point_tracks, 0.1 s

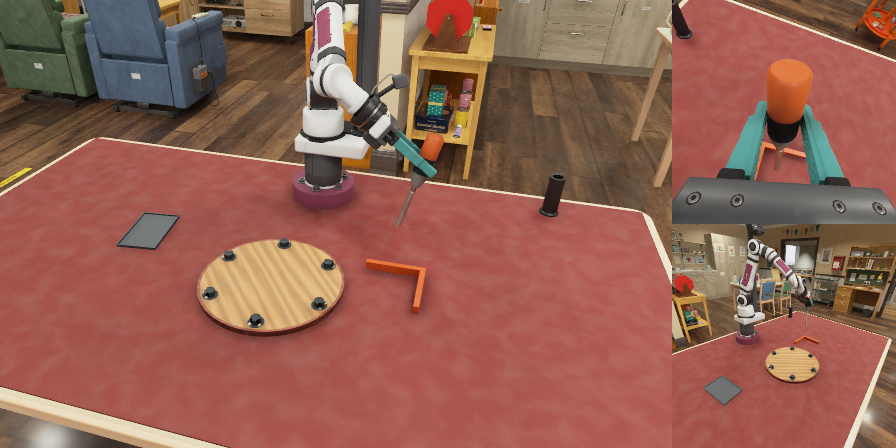R 178 -109 1014, 75 62 22, -8 43 -90, 34. Camera 724, 1 -84 -54
0: (381.7, 124.6, 0.987)
1: (426.6, 161.4, 1.038)
2: (428.7, 170.7, 0.989)

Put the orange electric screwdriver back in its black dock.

0: (400.2, 118.3, 1.000)
1: (443.6, 151.6, 1.055)
2: (448.3, 159.4, 1.016)
